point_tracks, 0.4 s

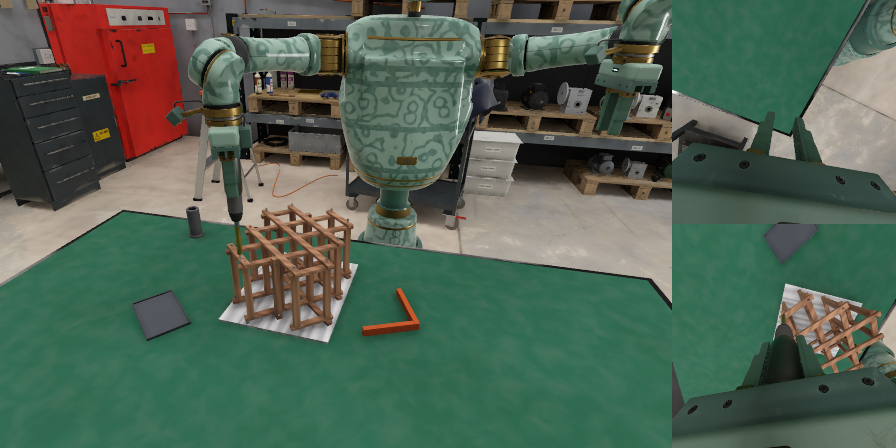R -197 -71 739, 0 88 47, -20 -46 87, 34. L 552 -197 783, -2 89 47, 3 -46 88, 26. Base. Camera 628, 2 -88 -47
0: (223.3, 122.5, 0.683)
1: (231.3, 191.1, 0.716)
2: (232.3, 180.6, 0.763)
10: (630.0, 61.5, 0.727)
11: (601.5, 122.8, 0.804)
12: (615.1, 128.3, 0.763)
base: (0.000, 0.000, 0.000)

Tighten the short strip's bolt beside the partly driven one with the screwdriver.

0: (225.7, 122.3, 0.685)
1: (233.8, 189.8, 0.721)
2: (234.4, 181.2, 0.760)
10: (630.0, 61.4, 0.728)
11: (601.4, 122.7, 0.804)
12: (615.0, 128.2, 0.763)
